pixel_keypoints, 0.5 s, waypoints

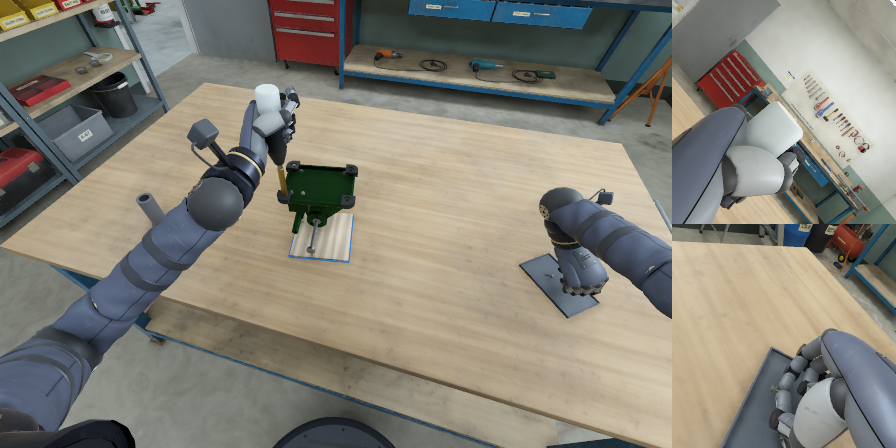R 548 138 688, 23 55 80, 38 71 -59, 0, tips 18 37 106, 19 51 107, 7 44 71, -10 40 63, -21 39 57. L -52 -198 496, 86 -43 26, 50 75 -43, 0, tips 36 -65 102, 19 -34 73, 5 -33 73, -9 -28 69, -21 -28 68. Base. Head 7 50. Camera 635, 0 -64 -77

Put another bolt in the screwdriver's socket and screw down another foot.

R759551497728578500739593494t501508496i502492496m500500495r500501495l500501496 L401359498471328499466317499t497490495i501490480m500489481r499486481l499487479 B500500500
